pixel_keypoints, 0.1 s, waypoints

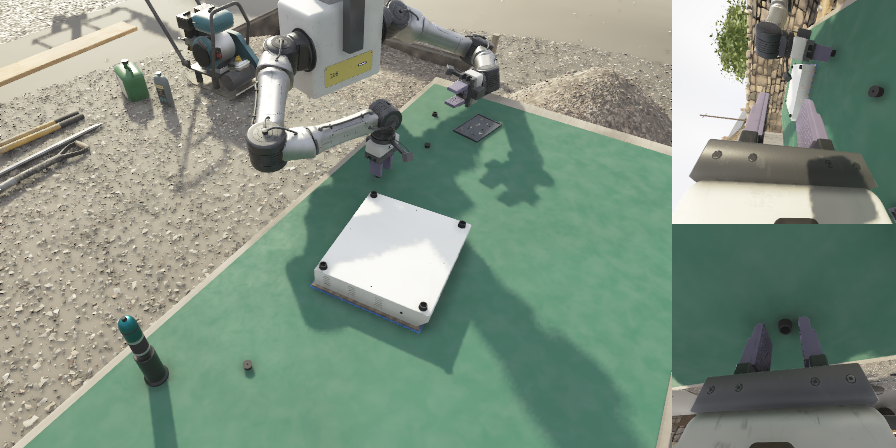R 132 -167 1368, 1 71 70, -65 54 -54, 36. L 358 -390 1413, -77 46 -45, 1 71 70, 36. Base. Camera 878, -1 -71 -70

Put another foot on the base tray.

R546370508549414507538427507 L640290500614323502617294497 B501500500
